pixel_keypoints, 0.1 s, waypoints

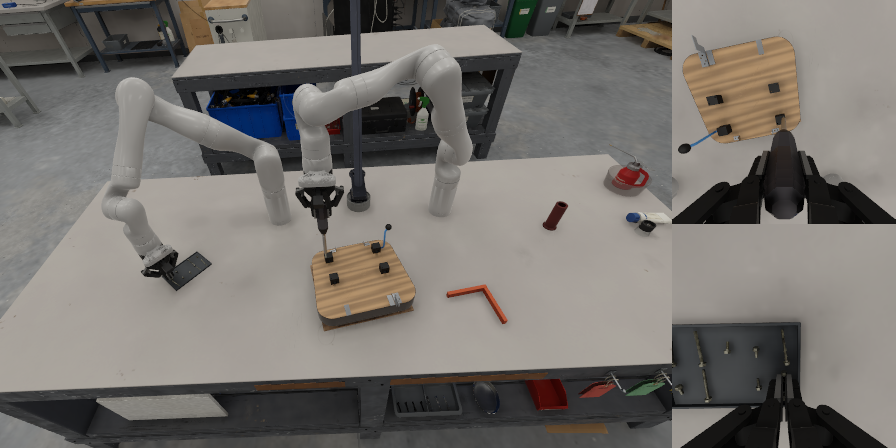R -591 175 1141, 5 70 71, -65 56 -51, 2. L -42 -40 928, 4 72 70, -100 4 1, 30. Camera 929, -5 -71 -71

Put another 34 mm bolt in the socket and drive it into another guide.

R317540501334572498331575503 L482432509478482508491481508
